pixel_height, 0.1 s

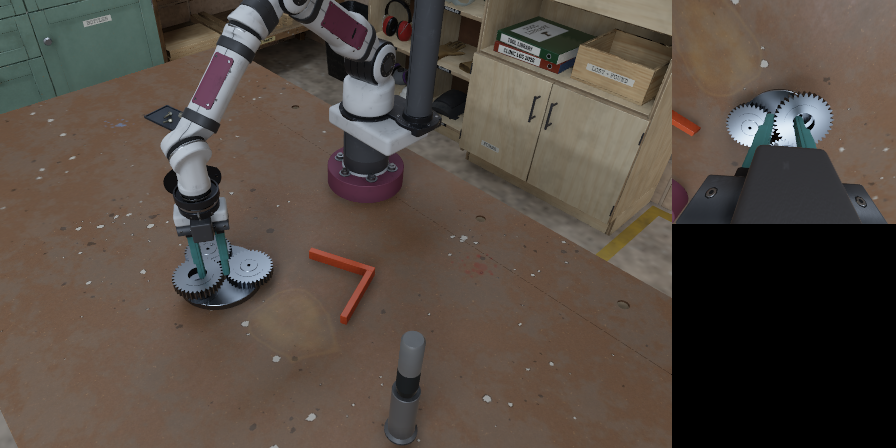R -210 691 694, 2 100 1, -98 2 -19, 29. Camera 758, 0 65 76, 100 0 0

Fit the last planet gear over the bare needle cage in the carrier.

R211270064501500494471
